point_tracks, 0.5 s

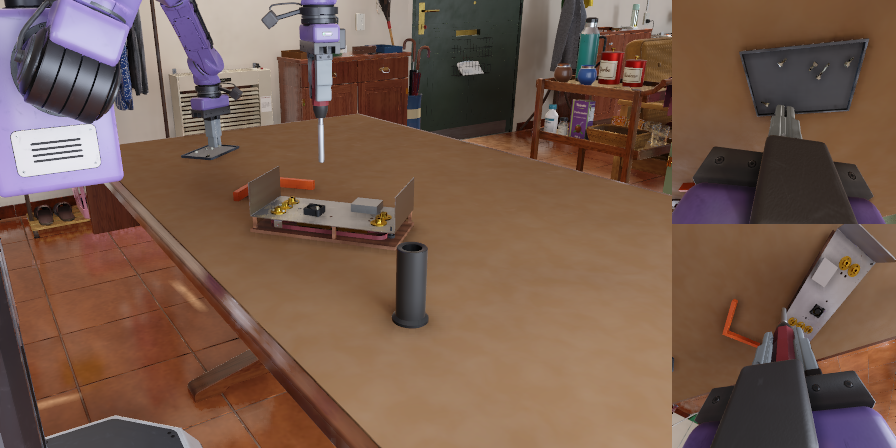R -29 -244 1121, 1 94 35, 32 33 -89, 28. L -329 -221 1628, 4 94 33, 60 -29 75, 2. Base. Camera 1155, -2 -94 -35
0: (317.9, 24.3, 1.079)
1: (315.5, 90.3, 1.142)
2: (323.2, 93.8, 1.099)
10: (208.6, 96.4, 1.588)
11: (216.6, 140.6, 1.636)
12: (210.5, 142.0, 1.620)
base: (0.000, 0.000, 0.000)

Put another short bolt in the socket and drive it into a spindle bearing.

0: (326.0, 18.3, 1.086)
1: (325.7, 85.0, 1.138)
2: (328.5, 86.4, 1.120)
10: (224.9, 99.6, 1.517)
11: (241.1, 145.2, 1.532)
12: (234.6, 146.5, 1.519)
